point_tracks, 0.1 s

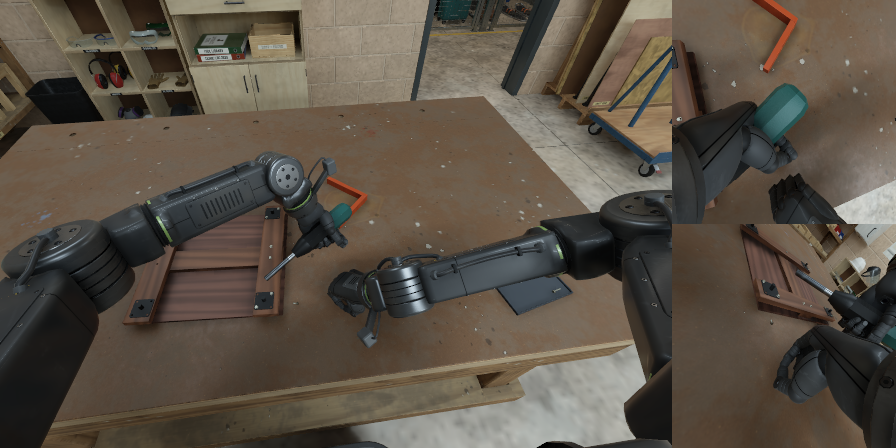R 18 167 600, 1 66 75, -76 -48 43, 0, tips 15 35 90, 16 43 91, 6 37 56, -8 35 50, -18 34 45. L 16 43 614, 65 76 4, 11 -4 -99, 0, tips 12 -37 96, 18 -23 95, 6 -33 64, -8 -32 64, -19 -31 62. Base. Camera 598, 0 -65 -76
0: (344.9, 275.5, 0.510)
1: (348.0, 310.6, 0.596)
2: (340.1, 304.5, 0.604)
3: (0.015, 0.035, 0.090)
4: (0.016, 0.043, 0.091)
5: (0.006, 0.037, 0.056)
6: (-0.008, 0.035, 0.050)
7: (-0.018, 0.034, 0.045)
10: (303.8, 199.3, 0.609)
11: (343.4, 244.5, 0.604)
12: (342.0, 244.2, 0.624)
13: (0.012, -0.037, 0.096)
14: (0.018, -0.023, 0.095)
15: (0.006, -0.033, 0.064)
16: (-0.008, -0.032, 0.064)
17: (-0.019, -0.031, 0.062)
base: (0.000, 0.000, 0.000)

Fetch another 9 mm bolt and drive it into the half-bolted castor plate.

0: (344.9, 275.6, 0.509)
1: (348.0, 310.6, 0.595)
2: (340.2, 304.5, 0.604)
3: (0.015, 0.037, 0.089)
4: (0.016, 0.042, 0.090)
5: (0.005, 0.037, 0.055)
10: (274.7, 189.4, 0.564)
11: (310.7, 242.7, 0.577)
12: (310.0, 240.7, 0.597)
13: (0.021, -0.056, 0.088)
14: (0.022, -0.005, 0.078)
15: (0.006, -0.034, 0.059)
16: (-0.009, -0.034, 0.055)
17: (-0.018, -0.033, 0.050)
